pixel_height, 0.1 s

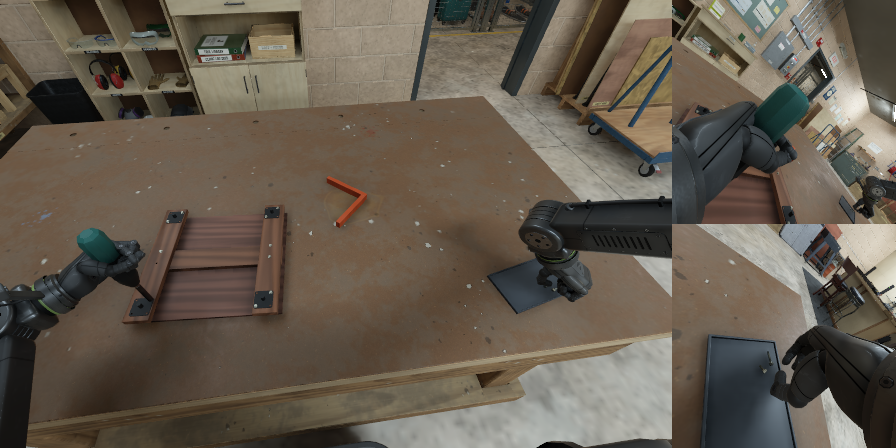R 456 571 317, -1 100 0, 94 1 -35, 4, tips 15 27 90, 15 51 91, 5 36 62, -8 34 56, -18 32 50. L -323 412 294, 99 1 12, 12 6 -99, 0, tips 12 -37 96, 18 -23 95, 6 -33 65, -8 -32 64, -19 -31 62. Base. Camera 596, 0 75 66, 100 0 0

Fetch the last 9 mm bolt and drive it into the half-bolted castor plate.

R552287025500500500500t500501500i500500500m500500500r500500500l501500500 L142253180499500498500t511481492i504518483m500499494r500498491l501498488 B500500500
